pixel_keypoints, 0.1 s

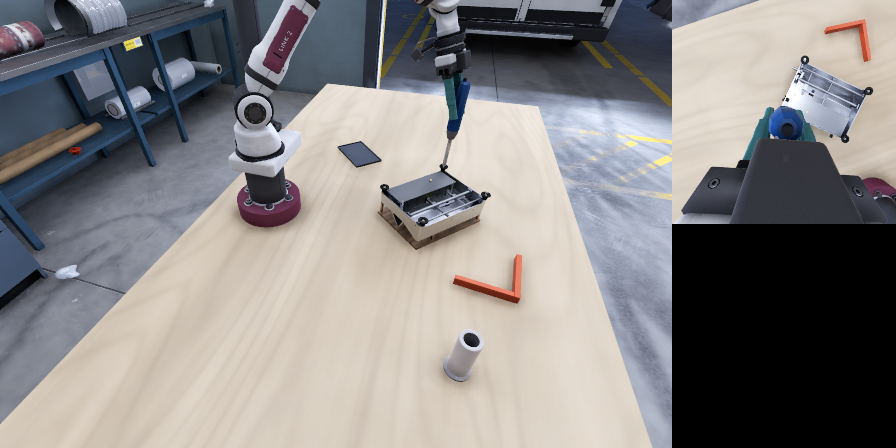R 302 -279 837, 27 85 44, -66 50 -56, 29. Camera 591, 0 -75 -66

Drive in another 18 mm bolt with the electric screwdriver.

R613256500620331491617334510
